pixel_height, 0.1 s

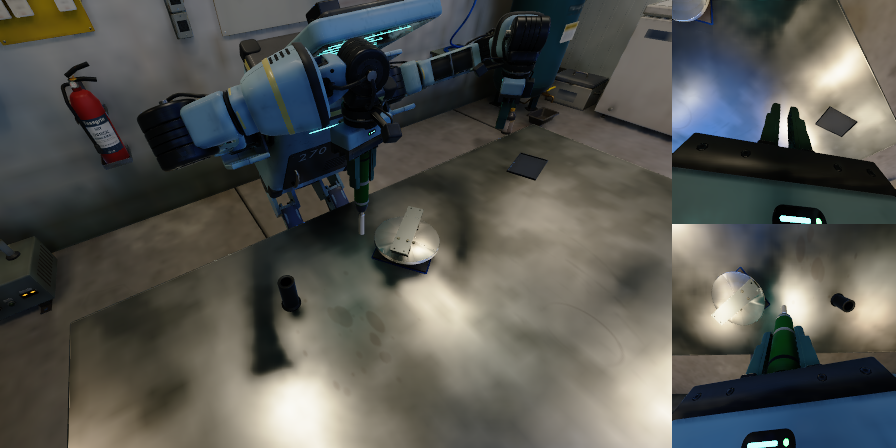R 31 370 534, 0 100 1, -73 0 -68, 29. L 419 408 818, 0 100 0, 41 0 91, 12. Base. Camera 674, -4 68 73, 100 5 0

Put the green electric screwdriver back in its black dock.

R339186300500500500471
